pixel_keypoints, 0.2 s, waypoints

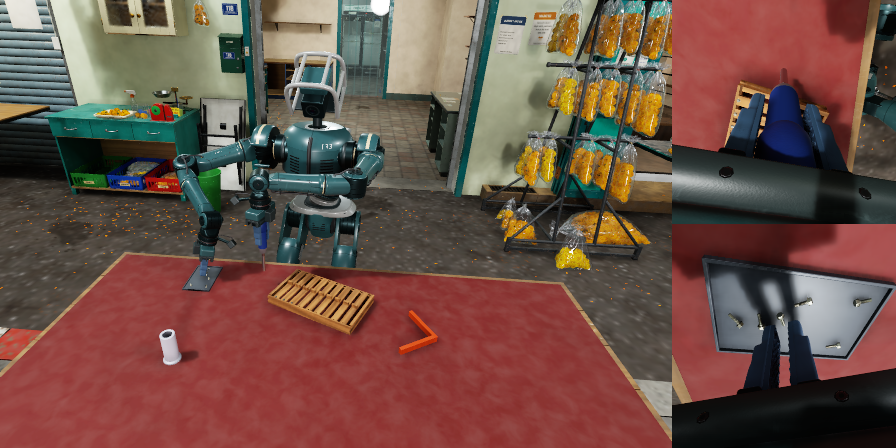R -485 171 1444, -26 89 38, 31 45 -83, 10. L -247 49 1324, -4 88 47, 38 -42 82, 36. Base. Camera 1625, 3 -88 -47

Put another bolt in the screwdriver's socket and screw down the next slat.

R372527501 L424472500427518489424522511
